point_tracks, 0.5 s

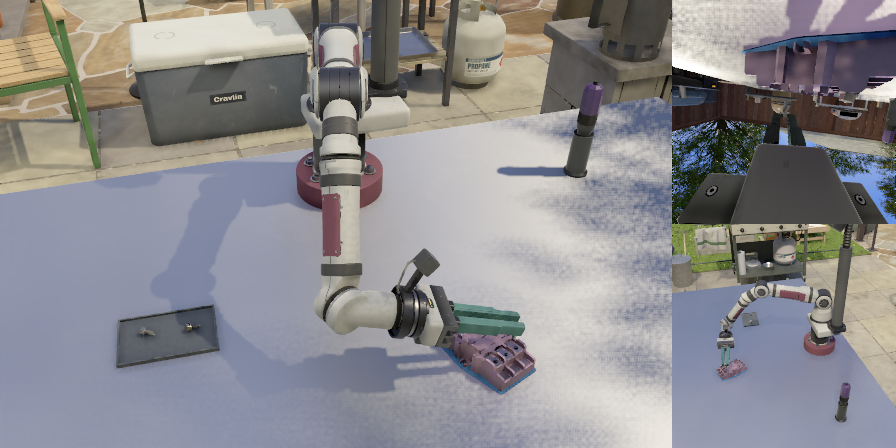R 242 136 929, 96 13 24, -13 -57 81, 10. Camera 744, -1 -80 -59
0: (429.8, 314.0, 0.900)
1: (514.8, 329.9, 0.916)
2: (507.4, 314.7, 0.941)

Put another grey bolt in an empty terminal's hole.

0: (432.7, 323.8, 0.910)
1: (516.9, 337.6, 0.926)
2: (510.7, 324.0, 0.947)
